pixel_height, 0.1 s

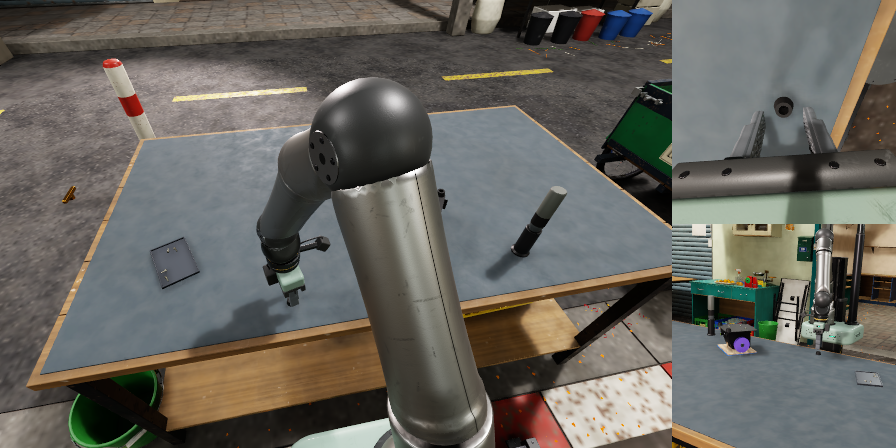R -108 650 409, 0 100 0, 43 0 -90, 42. Base. Camera 694, 0 71 70, 100 0 0

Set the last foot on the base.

R290295026
